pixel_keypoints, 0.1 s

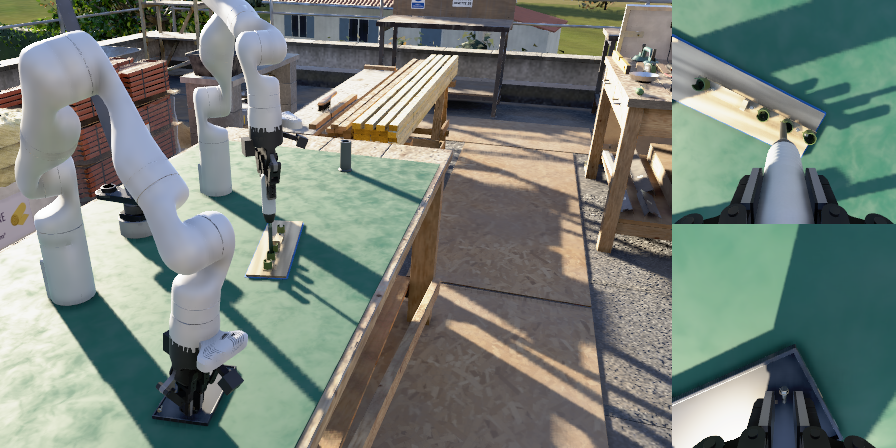R -237 288 973, -15 85 50, -59 33 -74, 14. L -155 -87 1363, 0 91 41, 39 38 -84, 32. Camera 702, 1 -91 -42

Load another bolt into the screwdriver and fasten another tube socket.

R358676499366747502346767496 L429366500434444510431440490
